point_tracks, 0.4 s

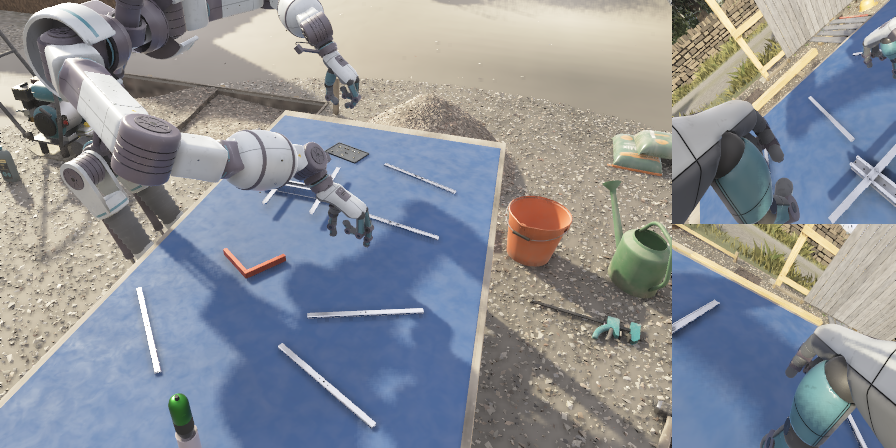R 40 34 1445, 2 80 59, 88 27 -40, 57, tips 21 4 153, 21 109 155, 8 55 93. L 20 -388 1688, -2 80 60, -84 -34 43, 13, tips 24 -34 133, 26 -81 136, 9 -54 93. Base. Camera 968, 2 -81 -59
0: (348.9, 199.7, 1.374)
1: (337.2, 231.3, 1.461)
2: (361.5, 238.9, 1.430)
3: (0.021, 0.004, 0.153)
4: (0.021, 0.109, 0.155)
5: (0.008, 0.055, 0.093)
10: (342.0, 69.2, 1.616)
11: (336.9, 103.8, 1.695)
12: (345.3, 106.2, 1.681)
13: (0.024, -0.034, 0.133)
14: (0.026, -0.081, 0.136)
15: (0.009, -0.054, 0.093)
base: (0.000, 0.000, 0.000)

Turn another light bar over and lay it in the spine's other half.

0: (352.5, 217.2, 1.326)
1: (345.5, 249.2, 1.411)
2: (359.2, 257.9, 1.379)
3: (0.023, 0.022, 0.136)
4: (0.025, 0.092, 0.135)
10: (342.1, 69.1, 1.616)
11: (336.8, 103.7, 1.695)
12: (345.4, 106.2, 1.680)
13: (0.024, -0.035, 0.133)
14: (0.026, -0.082, 0.136)
